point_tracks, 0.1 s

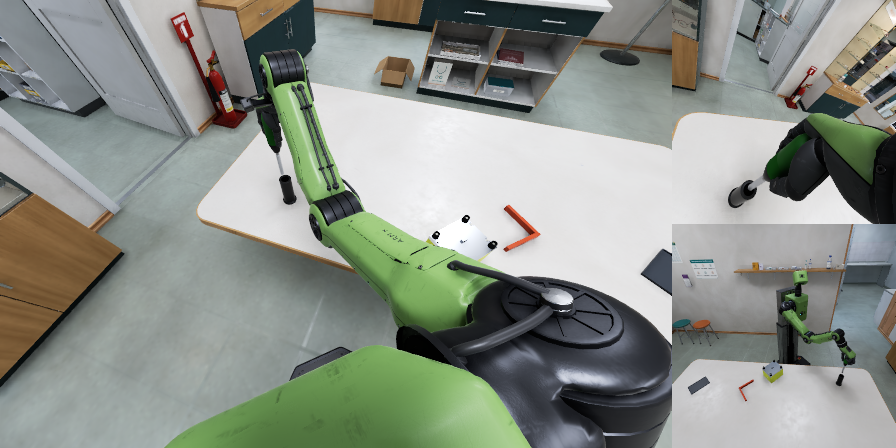R -165 -232 651, 1 56 83, -55 -69 47, 28, tips 16 22 124, 24 66 125, 7 64 125, -10 43 56. Base. Head -22 56. Camera 1434, 0 -56 -83
0: (261.9, 91.0, 0.552)
1: (277.2, 141.0, 0.640)
2: (269.5, 131.7, 0.663)
3: (0.016, 0.022, 0.124)
4: (0.024, 0.066, 0.125)
5: (0.007, 0.064, 0.125)
6: (-0.010, 0.043, 0.056)
base: (0.000, 0.000, 0.000)
head: (-0.385, 0.977)

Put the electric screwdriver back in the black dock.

0: (263.1, 96.7, 0.565)
1: (276.7, 143.4, 0.657)
2: (271.6, 137.1, 0.672)
3: (0.019, 0.055, 0.113)
4: (0.021, 0.046, 0.118)
5: (0.006, 0.051, 0.119)
base: (0.000, 0.000, -0.001)
head: (-0.385, 0.975)
